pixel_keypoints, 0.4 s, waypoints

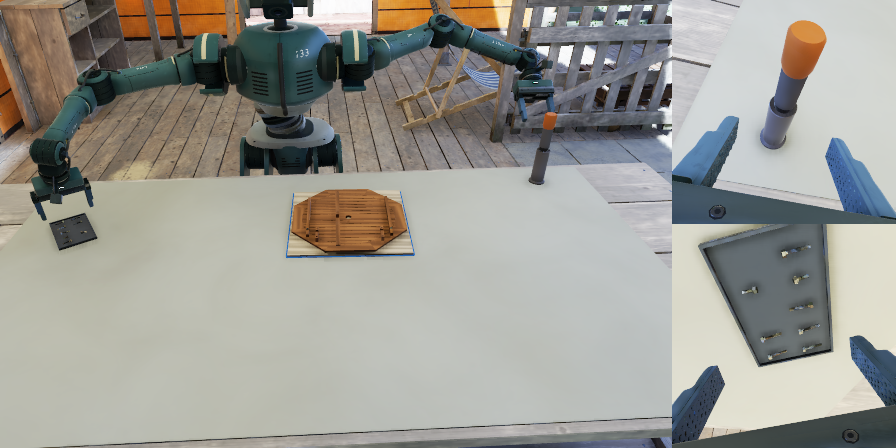R -725 -42 1391, -18 62 76, -83 32 -46, 108. L 624 -331 1592, 4 94 -33, -100 3 -2, 75. Base. Camera 793, -1 -83 -55

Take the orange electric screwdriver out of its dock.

L693294499689344499712343498 B500500500
